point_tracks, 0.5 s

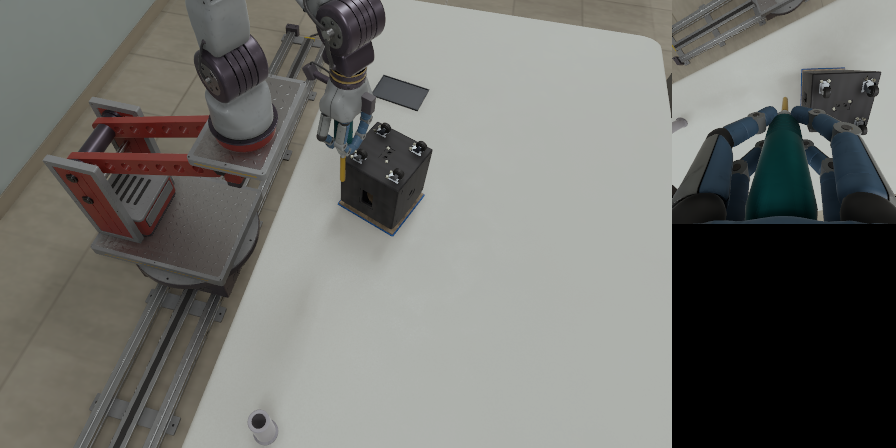R 16 -154 909, -2 55 84, 59 -67 45, 14, tips 19 -14 146, 18 15 146, -18 5 143, -18 -5 142. Base. Camera 1001, 0 -54 -84
0: (346.0, 91.1, 0.809)
1: (338.3, 146.2, 0.902)
2: (348.8, 135.4, 0.917)
3: (0.019, -0.014, 0.146)
4: (0.018, 0.015, 0.146)
5: (-0.018, 0.005, 0.143)
6: (-0.018, -0.005, 0.142)
base: (0.000, 0.000, 0.000)

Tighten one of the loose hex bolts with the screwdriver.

0: (360.1, 54.6, 0.836)
1: (353.2, 109.0, 0.933)
2: (359.3, 102.8, 0.942)
3: (0.019, 0.008, 0.135)
4: (0.021, -0.015, 0.129)
5: (-0.018, -0.016, 0.130)
6: (-0.018, 0.016, 0.131)
